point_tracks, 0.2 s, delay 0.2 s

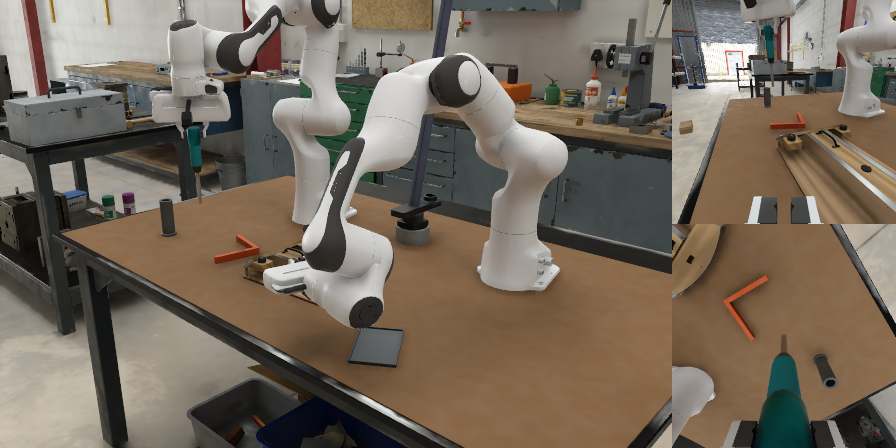R -380 -243 1762, 0 90 43, -100 3 -7, 34. L -81 83 1428, -48 -28 83, 88 -17 45, 9. Camera 686, -1 -95 -33
0: (188.4, 87.3, 1.711)
1: (202.9, 131.7, 1.764)
2: (182.4, 132.2, 1.760)
10: (323.7, 281.0, 1.328)
11: (303.6, 260.3, 1.435)
12: (291.7, 262.9, 1.422)

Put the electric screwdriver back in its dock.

0: (170.1, 83.6, 1.785)
1: (178.5, 127.1, 1.830)
2: (171.4, 127.1, 1.831)
10: (323.8, 281.0, 1.328)
11: (303.8, 260.3, 1.435)
12: (291.6, 262.9, 1.421)
